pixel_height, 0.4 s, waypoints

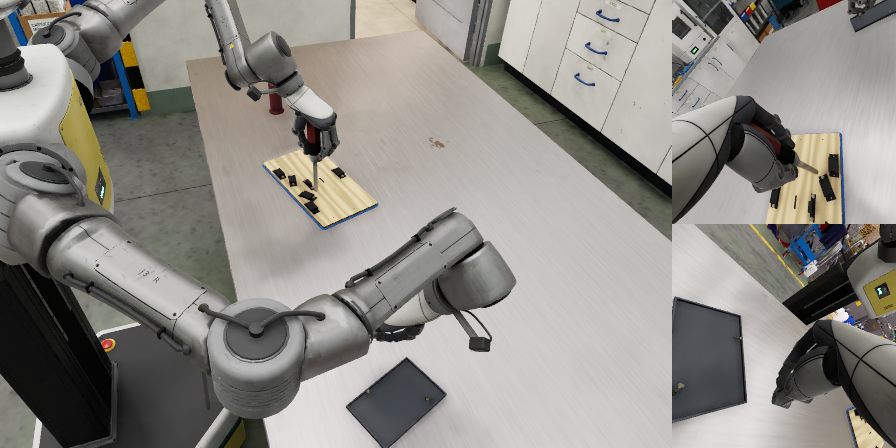R 99 731 508, 0 96 26, -100 0 -1, 0, tips 19 45 122, 20 57 123, 7 48 70, -11 45 62. L -49 642 951, -2 100 4, -92 -4 38, 19, tips 15 -31 134, 27 -66 135, 7 -66 135, -11 -47 60. Base. Camera 794, 0 67 74, 100 0 0

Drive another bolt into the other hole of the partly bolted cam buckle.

R388294070540511498501t499504499i500497498m500500500r500500500 L316149160500500500486t495469489i496515494m500512495r500500500 B500499500
